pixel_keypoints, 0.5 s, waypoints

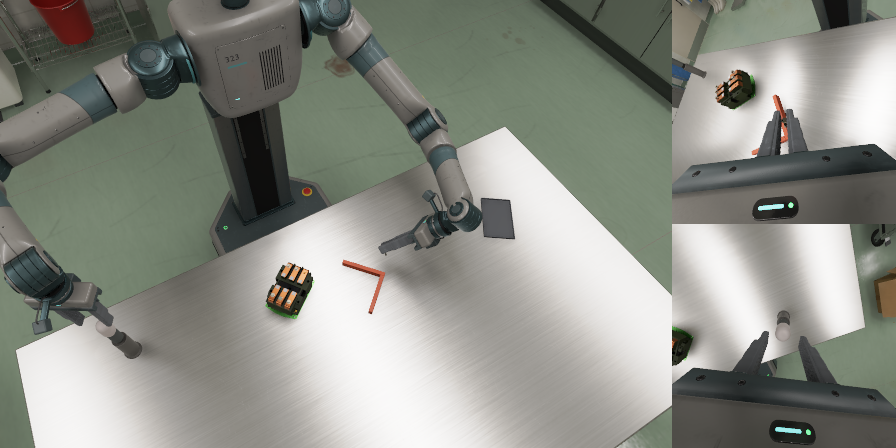R -559 221 1092, 0 51 86, -100 -2 1, 56. L 142 67 1365, -72 35 60, 46 -40 79, 11. Base. Camera 1293, 0 -52 -85

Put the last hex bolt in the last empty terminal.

R234612500 L528541490488548462488556470 B500500500
